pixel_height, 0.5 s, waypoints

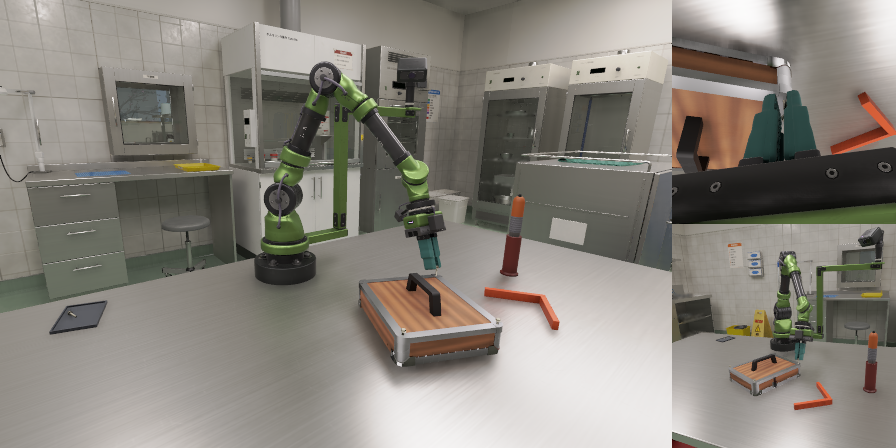R 236 305 817, 20 94 -28, 79 2 62, 9. Camera 386, 0 25 97, 100 -1 0

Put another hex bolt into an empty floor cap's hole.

R431265074500500499499
